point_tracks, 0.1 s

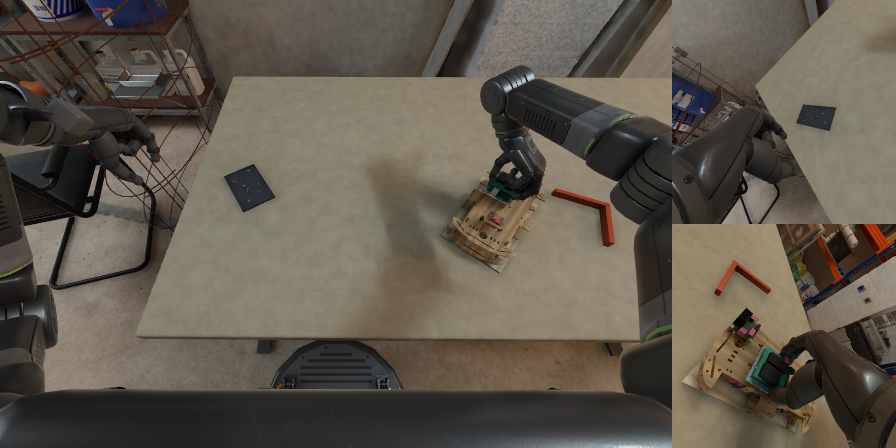R 408 -89 632, -7 63 77, 75 54 -37, 42, tips 16 17 124, 24 73 126, 6 75 125, -10 42 59, -21 41 54. L -329 -99 452, 0 53 85, -17 84 -52, 23, tips 15 -21 124, 16 -74 126, 6 -44 74, -10 -40 66, -21 -39 60. Base. Head 0 55. Camera 589, 0 -53 -85
0: (537.9, 142.7, 0.539)
1: (492.0, 179.8, 0.644)
2: (517.6, 192.3, 0.621)
3: (0.016, 0.017, 0.124)
4: (0.024, 0.073, 0.126)
5: (0.006, 0.075, 0.125)
6: (-0.010, 0.042, 0.059)
7: (-0.021, 0.041, 0.054)
10: (87.5, 101.0, 0.350)
11: (136.5, 174.7, 0.441)
12: (150.3, 156.5, 0.463)
13: (0.015, -0.021, 0.124)
14: (0.016, -0.074, 0.126)
15: (0.006, -0.044, 0.074)
16: (-0.010, -0.040, 0.066)
17: (-0.021, -0.039, 0.060)
base: (0.000, 0.000, 0.000)
head: (0.001, 0.959)

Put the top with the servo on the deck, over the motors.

0: (537.5, 143.1, 0.540)
1: (491.5, 179.8, 0.644)
2: (517.4, 192.7, 0.621)
3: (0.016, 0.016, 0.124)
4: (0.024, 0.074, 0.126)
5: (0.006, 0.075, 0.124)
10: (87.4, 101.0, 0.349)
11: (136.4, 174.7, 0.440)
12: (150.3, 156.4, 0.463)
14: (0.016, -0.073, 0.126)
